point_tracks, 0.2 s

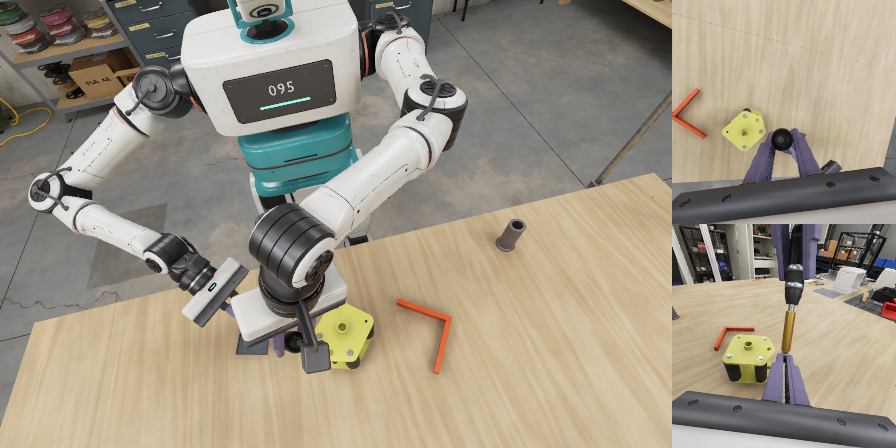R -119 218 626, 77 63 8, -56 73 -39, 5. L -69 180 492, -12 62 77, -87 30 -38, 29. Base. Camera 799, -11 -55 -83
0: (225.1, 297.2, 0.617)
1: (278.2, 329.2, 0.631)
2: (270.2, 340.2, 0.621)
10: (290.6, 307.7, 0.399)
11: (274.7, 347.7, 0.483)
12: (304.6, 333.4, 0.502)
base: (0.000, 0.000, 0.000)

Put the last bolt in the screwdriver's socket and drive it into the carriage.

0: (225.1, 295.4, 0.607)
1: (277.8, 328.9, 0.625)
2: (271.2, 337.9, 0.617)
10: (290.0, 307.7, 0.403)
11: (277.0, 344.9, 0.489)
12: (300.6, 333.7, 0.504)
base: (0.000, 0.000, 0.001)
